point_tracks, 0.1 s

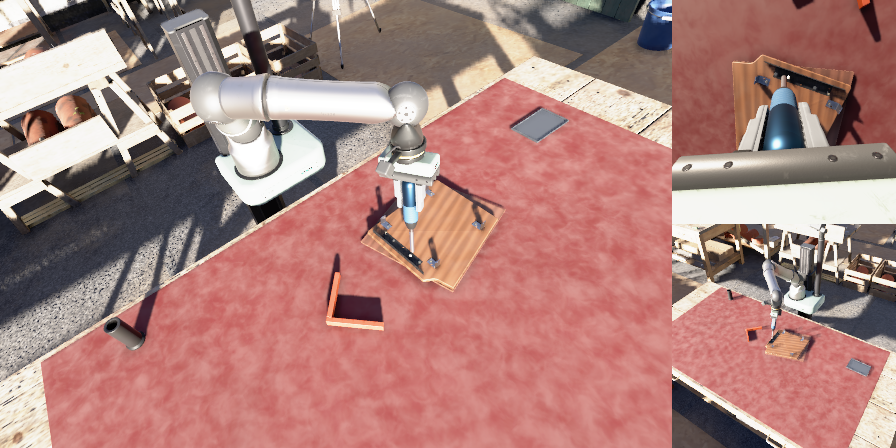R 160 -46 791, 17 73 66, -85 -23 47, 32. Base. Camera 808, -15 -62 -77
0: (407.2, 154.2, 0.712)
1: (420.9, 204.3, 0.779)
2: (398.1, 199.4, 0.804)
base: (0.000, 0.000, 0.000)

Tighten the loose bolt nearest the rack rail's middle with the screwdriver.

0: (407.3, 158.7, 0.701)
1: (412.5, 206.2, 0.780)
2: (404.5, 202.3, 0.792)
